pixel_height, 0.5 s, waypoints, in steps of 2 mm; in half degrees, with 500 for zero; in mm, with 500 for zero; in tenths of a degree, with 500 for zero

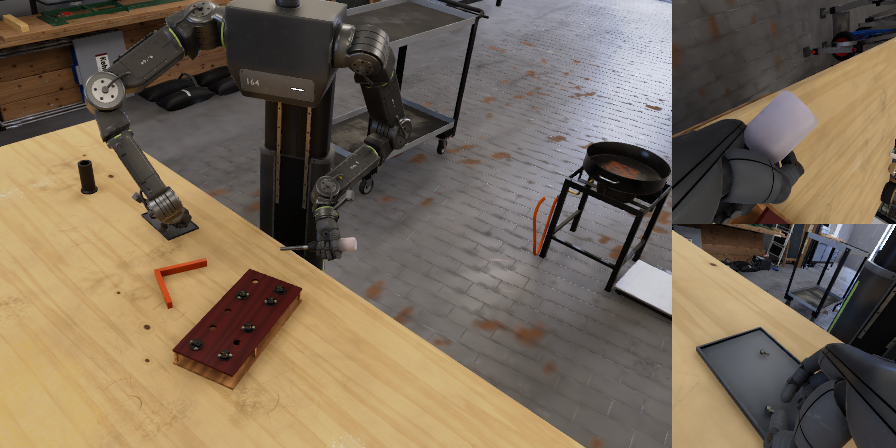R -382 1012 1385, -34 93 15, 40 0 91, 3, tips 14 28 91, 16 50 92, 6 37 62, -8 33 55, -18 33 50. L 57 929 1199, -19 -11 -98, -41 -90 18, 0, tips 30 -55 86, 17 -31 59, 5 -29 59, -8 -26 55, -18 -25 53. Base. Camera 1787, 4 57 82, 100 -8 0

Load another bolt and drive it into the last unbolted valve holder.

R166230380500502500501t500500500i500500500m500500500r500500500l500500500 L329255430500500500500t498496497i501492487m500492491r499491488l499492485 B500500500
